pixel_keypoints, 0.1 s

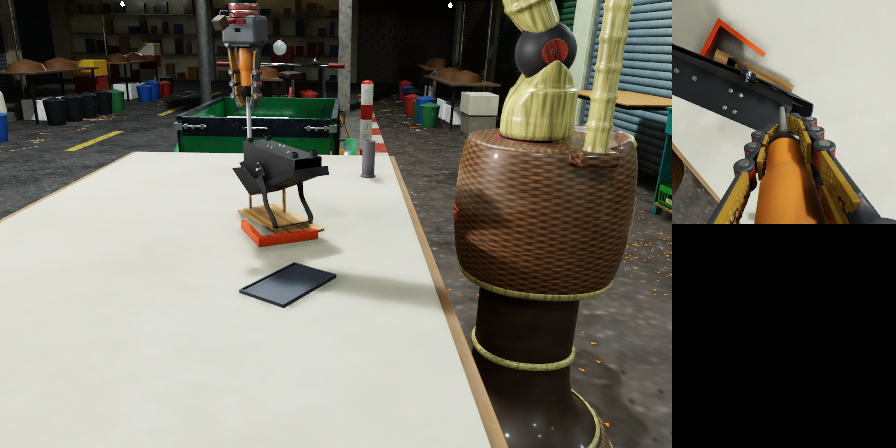R -200 -283 1257, 0 94 33, -89 -15 43, 25. Base. Camera 400, 1 -95 -31

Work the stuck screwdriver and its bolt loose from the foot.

R409231500417314503407313497 B500500500
